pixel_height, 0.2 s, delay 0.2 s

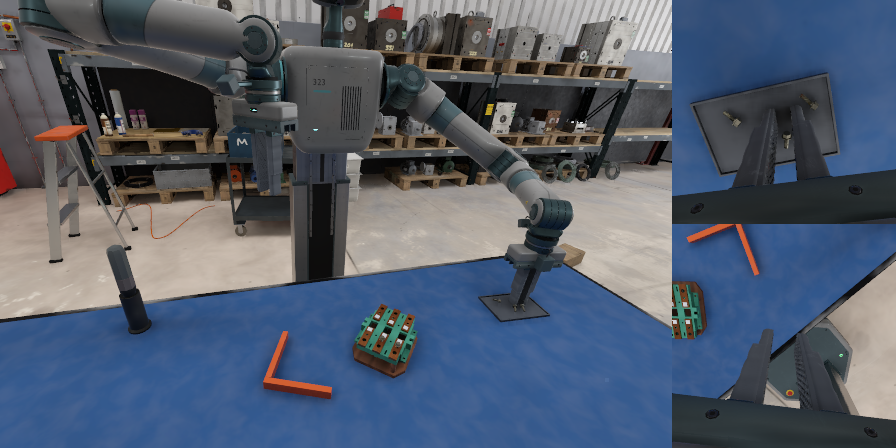R -131 213 600, 0 100 0, -82 0 58, 24. L 522 535 661, -1 100 0, 99 1 11, 16. Base. Camera 551, 2 44 90, 100 -4 0

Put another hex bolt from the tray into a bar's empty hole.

R268186338 L520302015500500500501 B500500500
